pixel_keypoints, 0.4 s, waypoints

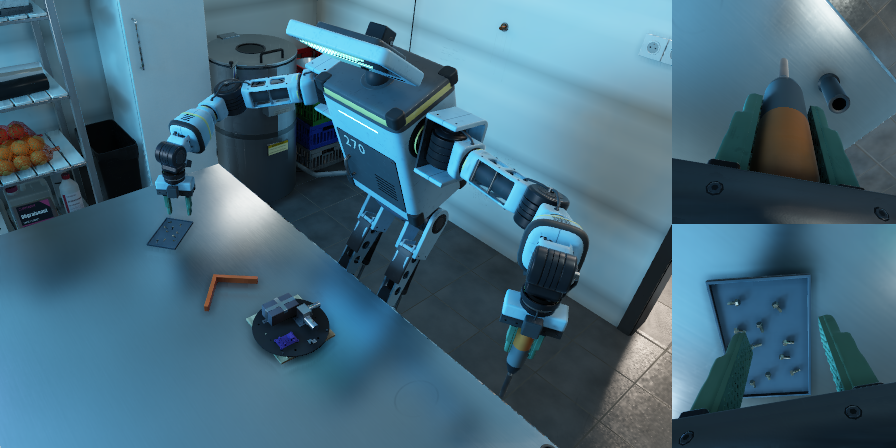R -510 -44 1759, -5 80 60, 100 5 1, 53. L 364 245 1064, -5 80 60, 93 25 -26, 34. Base. Camera 1113, 5 -80 -60

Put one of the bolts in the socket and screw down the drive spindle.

R339441506340489503348486507 L699618500687684504677680496 B500500500
